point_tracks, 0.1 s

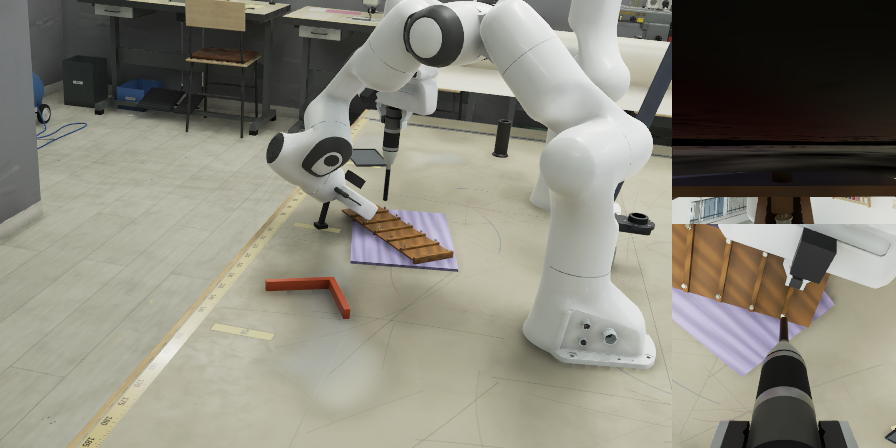R 128 -231 1852, -7 92 38, -73 -31 61, 37. L 61 -39 1899, 67 42 61, -49 -36 80, 0. Camera 701, 7 -93 -37
0: (397.6, 65.7, 1.807)
1: (402.0, 122.2, 1.835)
2: (382.5, 116.3, 1.870)
10: (325.9, 182.0, 1.827)
11: (359.4, 204.4, 1.907)
12: (363.9, 207.4, 1.891)

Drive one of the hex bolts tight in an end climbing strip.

0: (397.3, 68.4, 1.809)
1: (395.4, 122.8, 1.848)
2: (388.5, 120.7, 1.860)
10: (326.2, 183.3, 1.827)
11: (359.6, 205.7, 1.908)
12: (364.2, 208.7, 1.892)
